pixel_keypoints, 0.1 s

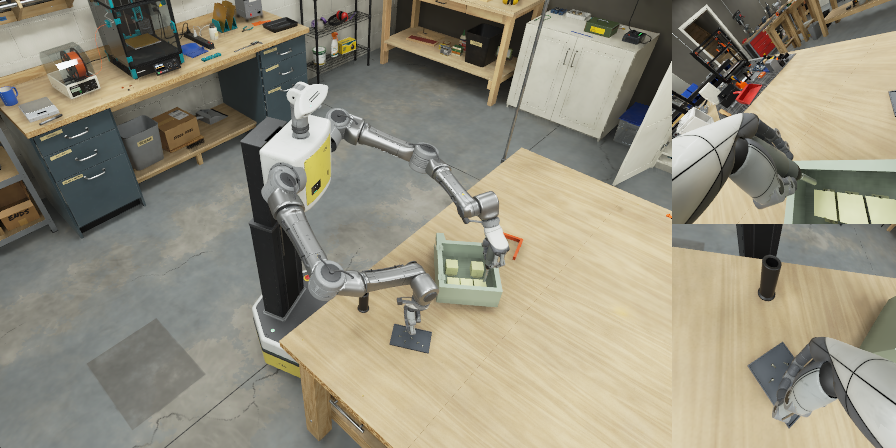R 272 397 1741, 0 98 19, -10 -19 98, 0, tips 19 44 122, 20 56 123, 7 48 69, -11 46 61. L 583 140 1802, 2 69 72, -43 -64 63, 22, tips 15 -31 133, 27 -69 134, 7 -69 134, -11 -46 61. Base. Camera 1554, -1 -74 -68

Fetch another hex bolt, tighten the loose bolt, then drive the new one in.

R578612504579662491579661491t502504498i500497499m500500500r500499501 L660514481649543479654550484t494465485i497515495m500514493r500501500 B500500500
